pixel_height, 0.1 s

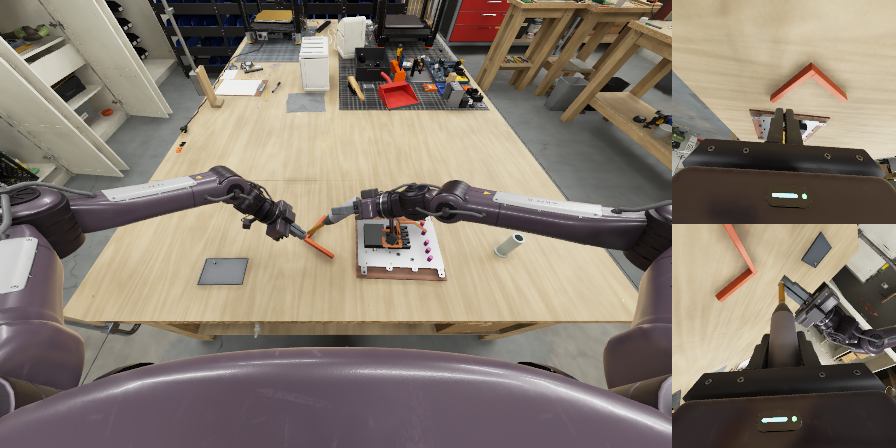R 13 495 393, -83 49 28, -54 -54 -64, 36. L -111 613 384, 56 83 0, -1 0 100, 3. Base. Head 0 55. Camera 725, 0 82 57, 100 0 0

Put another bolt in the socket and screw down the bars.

R340209231500500500464 L302233116500500500498 B500500500
